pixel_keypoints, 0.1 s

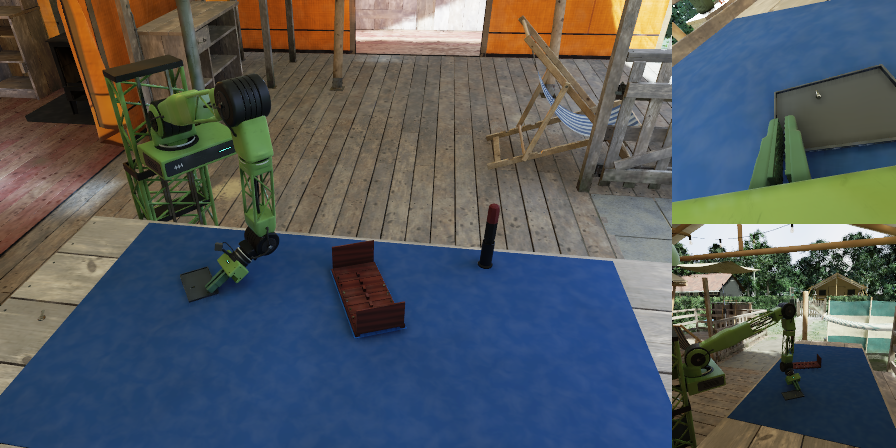R -411 214 1652, -71 70 -11, -50 -39 77, 6. Base. Camera 1097, -3 -83 -56

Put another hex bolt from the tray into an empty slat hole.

R398553494373595498371593493 B500500500
